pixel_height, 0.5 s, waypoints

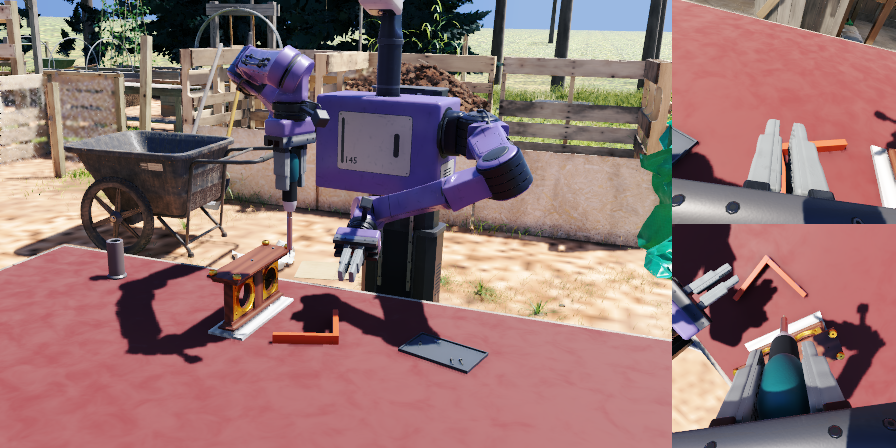R -82 274 1255, 0 100 0, -60 0 -80, 35. L 34 466 1275, -23 37 -90, -97 0 25, 11. Base. Camera 593, 1 27 96, 100 -2 0

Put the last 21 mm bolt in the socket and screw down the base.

R228184311500500500490 L371287103552499487500 B500500500
